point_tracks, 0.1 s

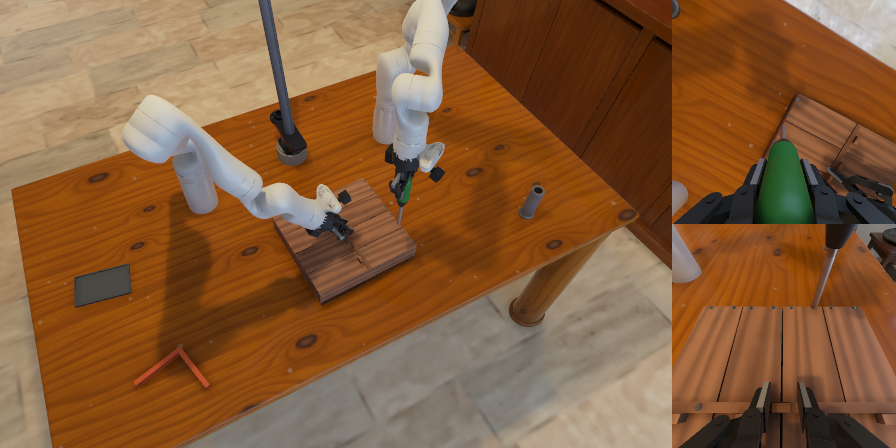R 23 4 1365, 55 18 81, 50 71 -50, 28. L 175 -97 1270, 2 57 82, -54 69 -47, 37. Camera 1966, 1 -58 -82
0: (318.4, 216.2, 1.267)
1: (338.8, 218.5, 1.377)
2: (347.5, 230.7, 1.353)
10: (407.0, 154.1, 1.172)
11: (397.1, 193.0, 1.257)
12: (407.5, 178.8, 1.283)

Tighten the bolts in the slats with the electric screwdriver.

10: (407.5, 153.1, 1.171)
11: (400.9, 187.5, 1.264)
12: (404.6, 182.5, 1.274)
